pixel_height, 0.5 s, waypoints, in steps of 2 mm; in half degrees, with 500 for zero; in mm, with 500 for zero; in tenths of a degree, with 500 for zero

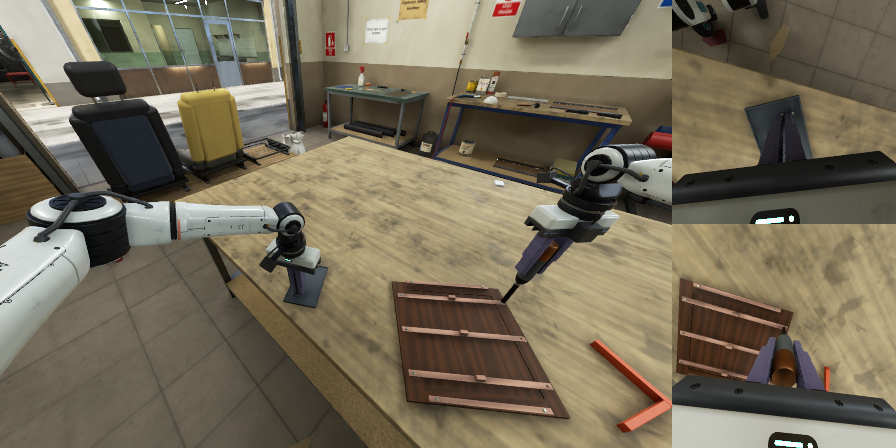R 461 411 351, 0 100 1, 100 -1 5, 30. L -107 557 392, 0 100 0, -95 0 31, 5. Base. Camera 1333, 0 62 78, 100 0 0

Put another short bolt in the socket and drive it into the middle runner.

R528269457499500500470 L298290387500500500495 B500500500
